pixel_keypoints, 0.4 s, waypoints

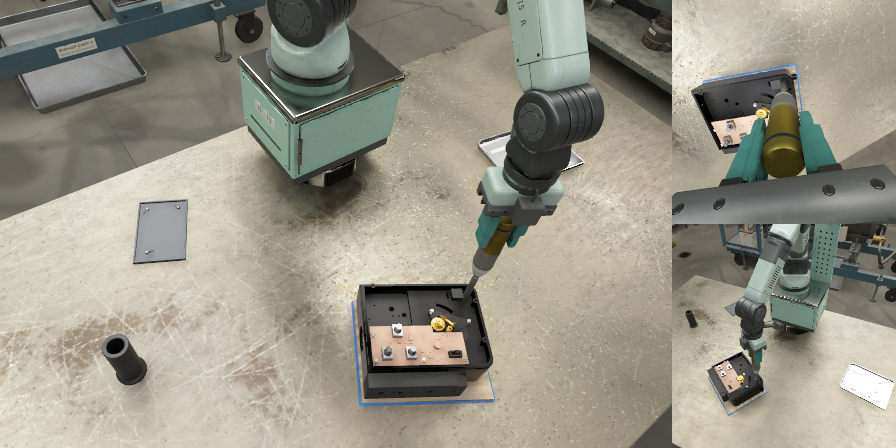R 241 18 752, -7 64 77, 100 -1 9, 34. Camera 829, 8 -60 -80

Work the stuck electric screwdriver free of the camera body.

R693428502654512503668513499
